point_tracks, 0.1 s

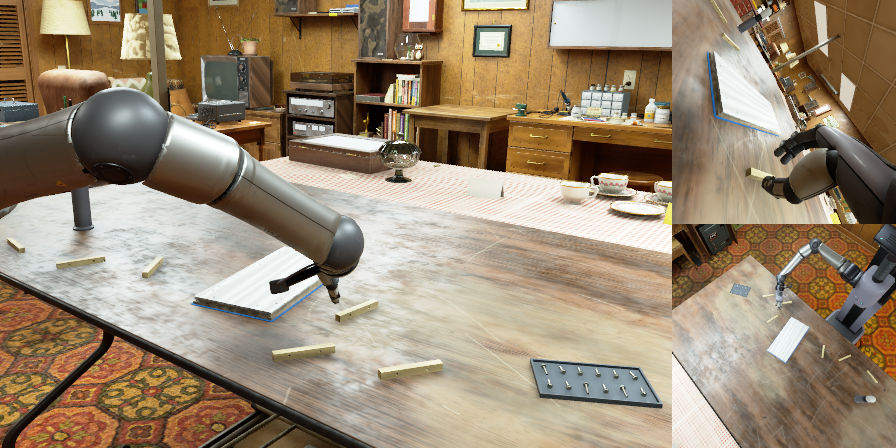R -6 97 982, 14 75 65, -18 -62 76, 26, tips 12 20 104, 20 59 105, 5 59 105, -9 34 55. Base. Camera 438, 1 -96 -27
0: (319.1, 228.3, 0.904)
1: (334.0, 297.5, 0.964)
2: (328.6, 276.6, 0.999)
3: (0.012, 0.020, 0.104)
4: (0.020, 0.059, 0.105)
5: (0.005, 0.059, 0.105)
6: (-0.009, 0.034, 0.055)
base: (0.000, 0.000, 0.000)

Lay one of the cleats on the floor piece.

0: (316.8, 252.9, 0.893)
1: (342.3, 313.7, 0.962)
2: (332.3, 292.4, 0.994)
3: (0.013, 0.020, 0.104)
